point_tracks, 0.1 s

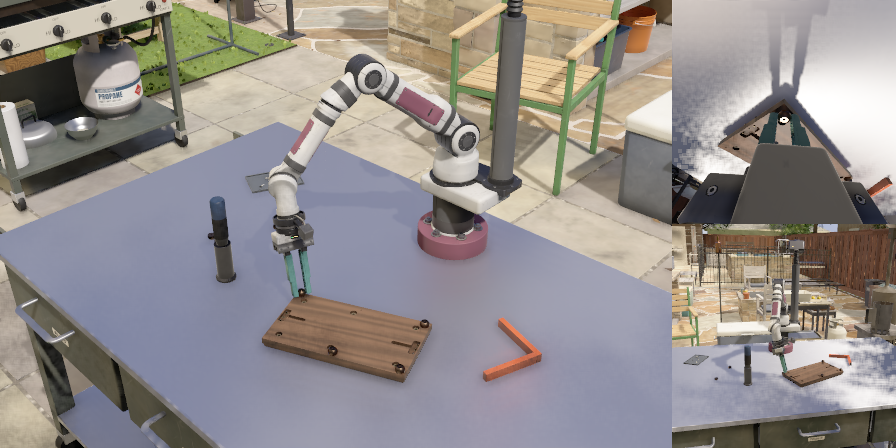R -76 142 1815, 14 94 30, 92 -24 32, 18. Camera 1114, -3 -85 -52
0: (291.4, 236.7, 1.779)
1: (291.9, 290.6, 1.809)
2: (308.3, 285.9, 1.821)

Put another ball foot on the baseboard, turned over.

0: (291.5, 236.6, 1.780)
1: (295.6, 289.4, 1.813)
2: (304.1, 287.0, 1.819)
